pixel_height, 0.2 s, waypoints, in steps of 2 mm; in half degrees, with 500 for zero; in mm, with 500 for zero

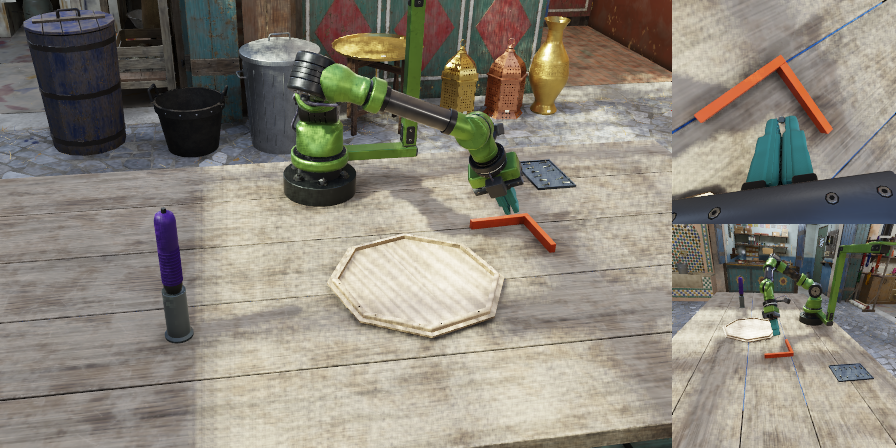R 358 682 1269, 47 84 26, 88 -41 -25, 6. Camera 1527, 0 50 87, 100 -1 0

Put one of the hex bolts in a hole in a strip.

R489217417523526510494
